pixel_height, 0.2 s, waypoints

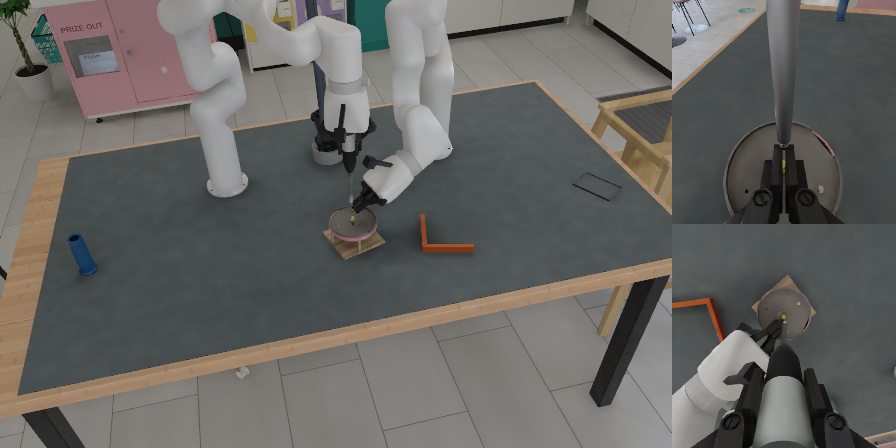R -13 777 1177, 0 100 0, -98 0 19, 34. L 10 972 1189, -79 46 -41, -46 0 89, 2. Camera 1082, -4 66 75, 100 6 0

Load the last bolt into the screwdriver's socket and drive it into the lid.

R348144302500500500466 L359202110500500500498
